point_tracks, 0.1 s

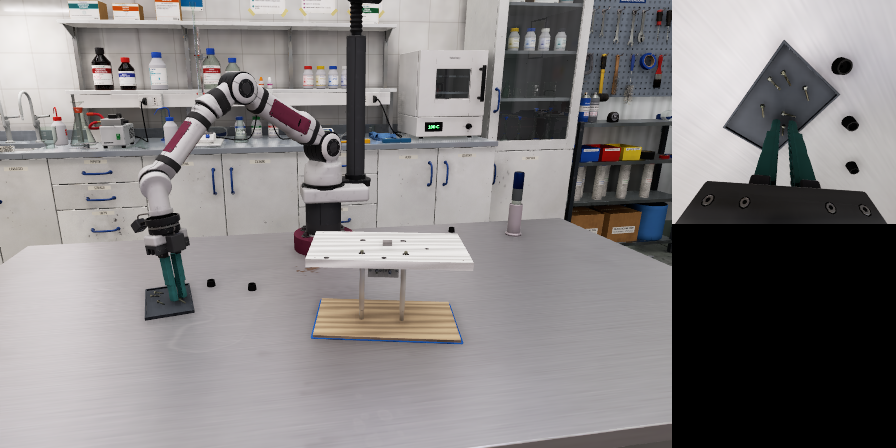R -341 150 1015, 12 97 21, 57 -24 78, 11. Camera 449, -1 -96 -28
0: (165.9, 239.1, 0.990)
1: (170.8, 295.2, 1.003)
2: (182.8, 290.1, 1.027)

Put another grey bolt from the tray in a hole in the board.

0: (166.2, 240.8, 0.991)
1: (171.0, 296.9, 1.004)
2: (183.0, 291.8, 1.028)
